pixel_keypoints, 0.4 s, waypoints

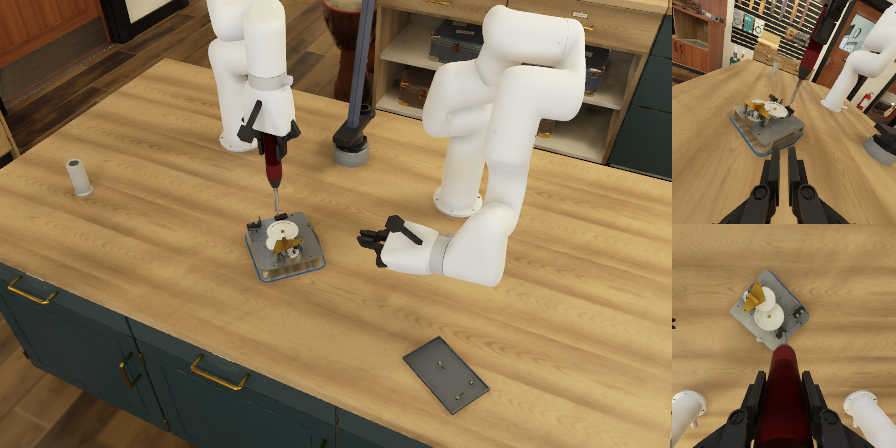R -137 -169 1242, -2 74 67, -91 -29 30, 36. L 73 33 1238, -86 -19 48, 40 -82 40, 8. Camera 1739, 0 -74 -68

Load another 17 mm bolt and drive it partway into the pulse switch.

R432305498444383500427377496 L587540498539513499533533497
